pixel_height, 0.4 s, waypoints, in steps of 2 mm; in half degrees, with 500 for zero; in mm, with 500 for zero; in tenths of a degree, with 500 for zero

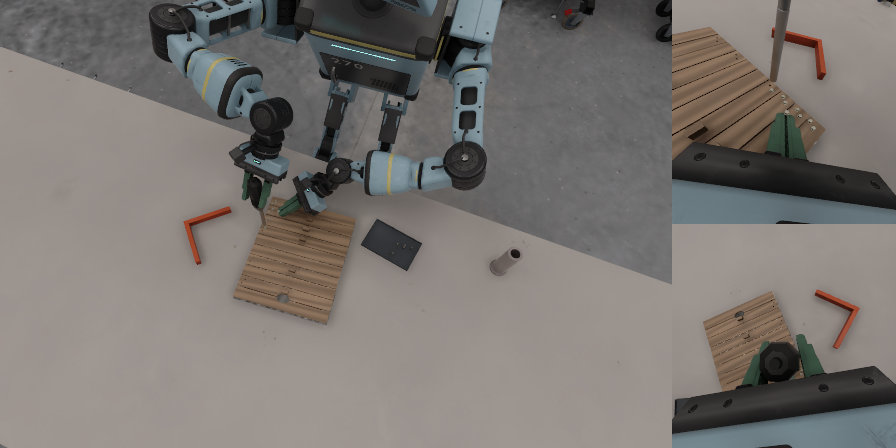R -156 846 467, -25 84 -49, -89 0 45, 35. L -103 1018 522, -77 57 -30, -36 0 93, 2. Base. Camera 1811, 4 90 43, 100 -5 0

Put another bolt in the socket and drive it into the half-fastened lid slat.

R253194487500500500465 L282210400501500499498 B500500500
